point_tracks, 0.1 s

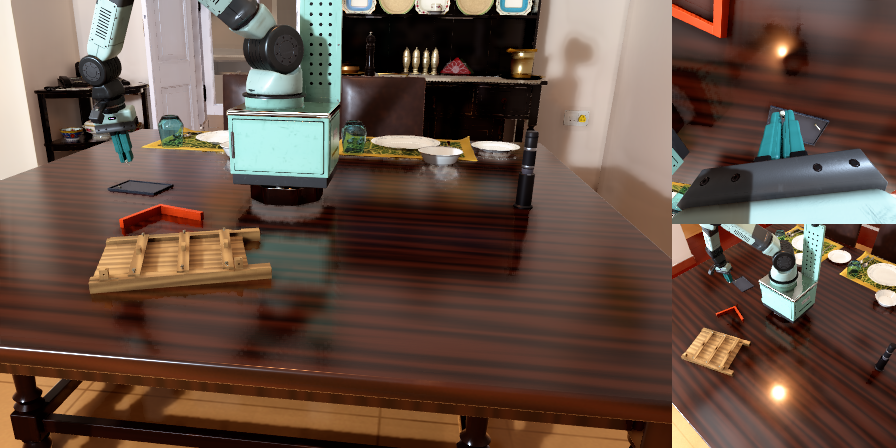R -534 -173 1427, 9 88 47, -99 15 -8, 6. Camera 429, 1 -94 -33
0: (111.9, 109.3, 1.370)
1: (130.4, 154.4, 1.428)
2: (120.0, 155.8, 1.426)

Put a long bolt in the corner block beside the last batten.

0: (114.9, 108.2, 1.320)
1: (127.6, 155.2, 1.381)
2: (119.1, 156.6, 1.373)
